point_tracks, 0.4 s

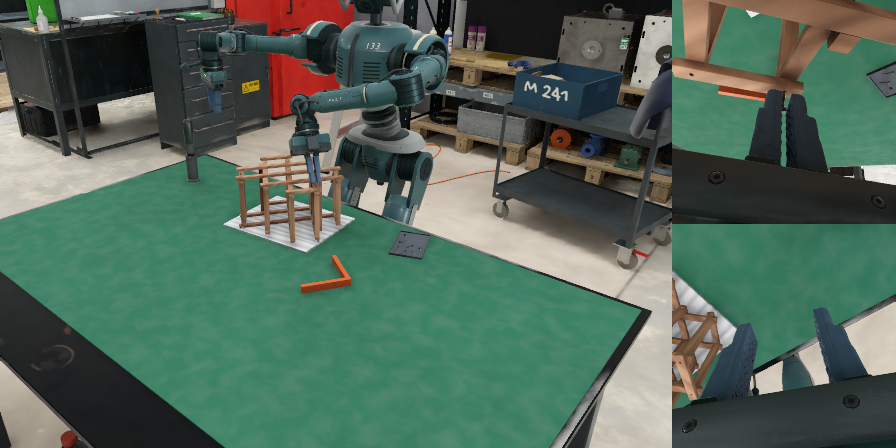R -398 -385 1939, -1 90 44, -49 -39 78, 46. L -58 -128 1662, 16 99 -1, 96 -15 24, 6. Base. Camera 821, 1 -90 -44
0: (211.3, 69.2, 1.886)
1: (217.5, 108.5, 1.913)
2: (210.9, 103.8, 1.965)
10: (307.6, 135.7, 1.663)
11: (318.7, 177.1, 1.666)
12: (309.9, 178.3, 1.659)
base: (0.000, 0.000, 0.000)

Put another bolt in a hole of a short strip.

10: (307.6, 136.8, 1.665)
11: (317.8, 178.2, 1.666)
12: (310.9, 179.2, 1.661)
